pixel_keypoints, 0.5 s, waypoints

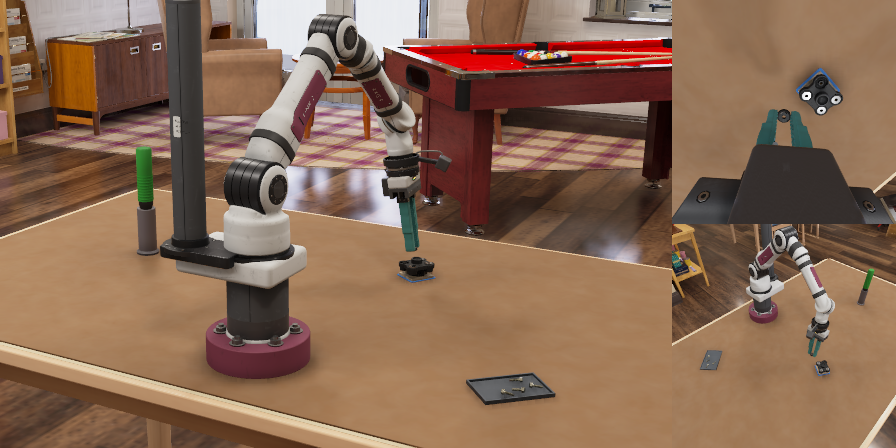R 147 37 2032, 14 97 22, 37 -25 89, 16. Camera 701, 1 -96 -28

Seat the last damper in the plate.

R557449531565538535567533528
